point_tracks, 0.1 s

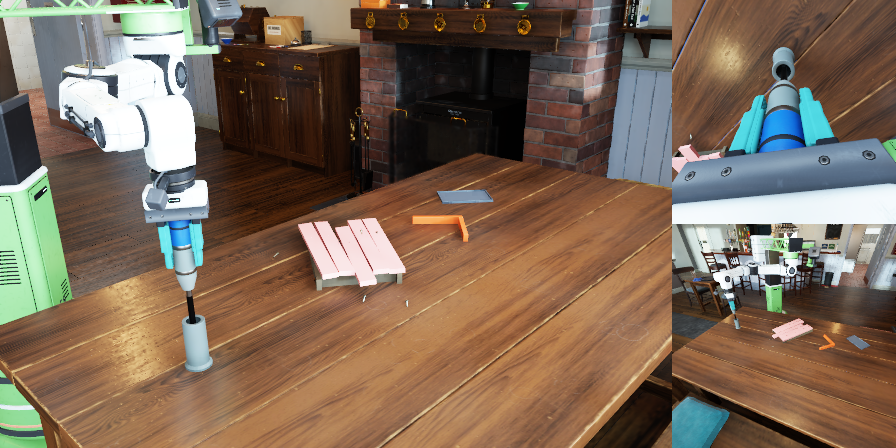R -248 55 1039, 4 93 37, -99 8 -12, 35. Base. Camera 625, -3 -93 -36
0: (173.8, 186.6, 0.995)
1: (200.3, 255.0, 1.042)
2: (166.0, 258.0, 1.036)
base: (0.000, 0.000, 0.000)

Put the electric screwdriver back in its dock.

0: (176.3, 202.7, 1.003)
1: (191.3, 271.0, 1.048)
2: (178.8, 272.0, 1.046)
